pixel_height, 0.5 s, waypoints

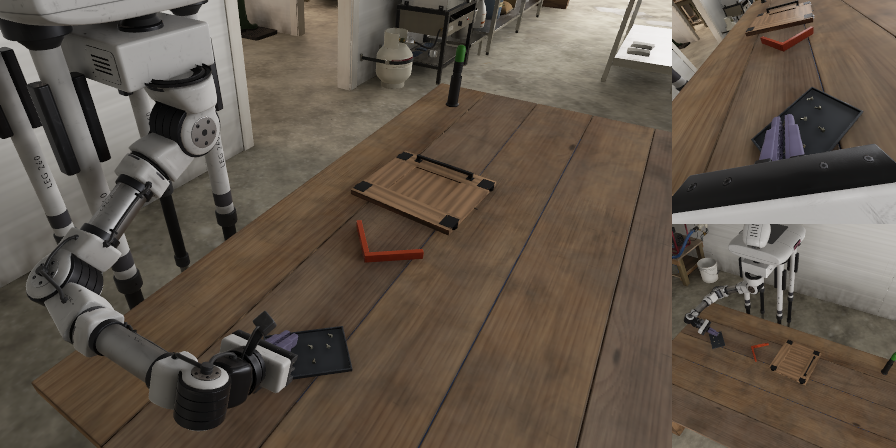R -81 634 509, 40 47 79, 89 0 -45, 5. Base. Camera 672, 0 60 80, 100 0 0

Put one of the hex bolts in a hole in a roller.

R304340072480571520499 B500500500
